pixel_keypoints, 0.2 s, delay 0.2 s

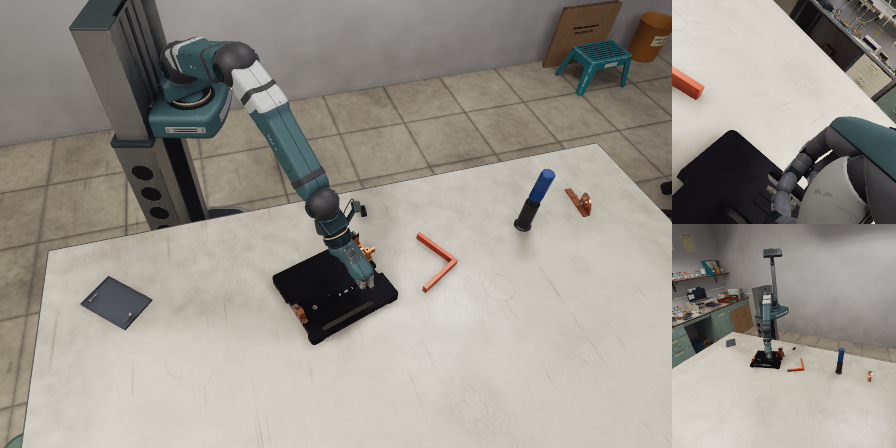R 59 145 1175, 6 61 79, 56 64 -53, 0, tips 18 38 106, 19 52 107, 6 45 63. Base. Camera 1047, 0 -65 -76

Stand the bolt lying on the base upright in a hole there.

R522537483t501508496i502491495m500500501 B500500500
